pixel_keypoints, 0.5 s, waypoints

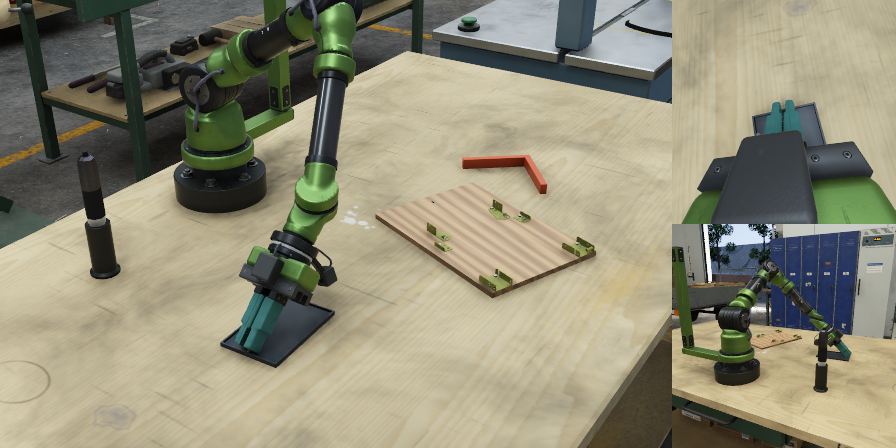R -118 159 1215, -41 89 -17, -81 -27 52, 6. Camera 1503, -2 -88 -48

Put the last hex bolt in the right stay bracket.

R451538498423660499412653496
